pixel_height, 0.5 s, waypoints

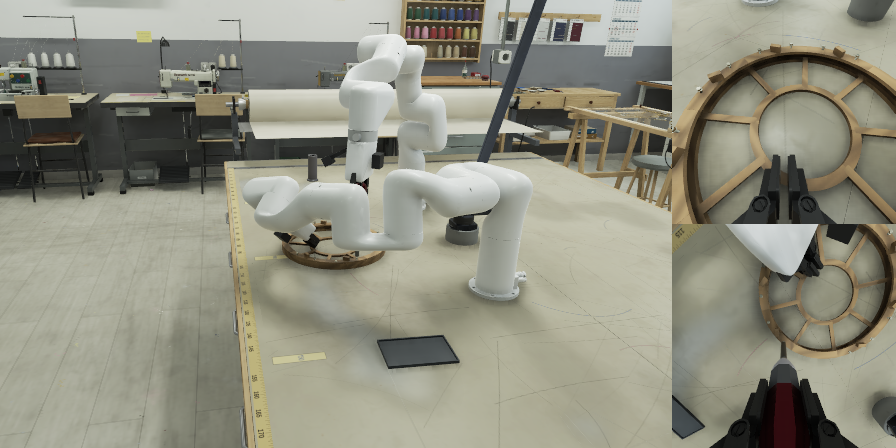R 71 436 1367, -2 100 1, 38 0 93, 32. L -62 611 1477, 53 70 48, 67 0 -74, 7. Camera 645, 1 35 93, 100 -2 0

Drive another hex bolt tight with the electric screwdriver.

R358198198500500500468 L310241026500500500501
